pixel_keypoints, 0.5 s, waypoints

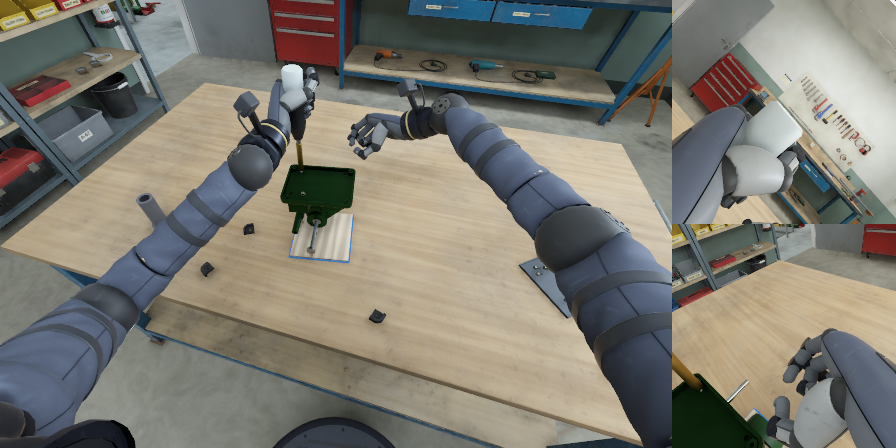R 36 -170 688, -70 60 39, -29 -73 61, 7, tips 17 32 106, 18 63 108, 6 44 74, -10 40 66, -21 39 60. L -24 -263 561, 86 -43 26, 50 77 -40, 0, tips 37 -65 102, 20 -35 73, 5 -33 73, -9 -28 70, -21 -28 68. Base. Head 7 50. Camera 636, 0 -64 -77

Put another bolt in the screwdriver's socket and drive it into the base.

R576346491538412494534399500t500500500i500499500m500500500l500500500 L430326508491300508486290508t498491494i501491478m499488482r498486480l499489480 B500500500
